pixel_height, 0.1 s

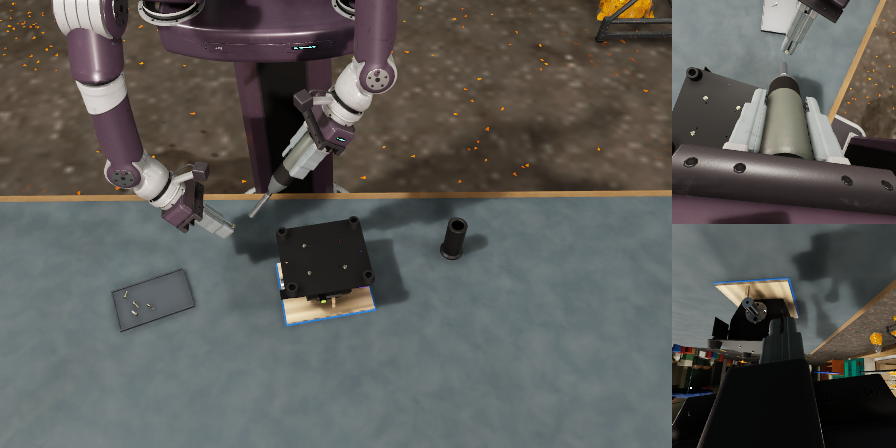R -220 976 708, 65 76 -6, -13 19 97, 2. L -76 832 749, -60 78 -20, -32 -1 95, 36. Base. Camera 1101, 0 81 59, 100 1 0

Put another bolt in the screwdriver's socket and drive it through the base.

R224227126500500500498 L296166253497500509490 B500500500
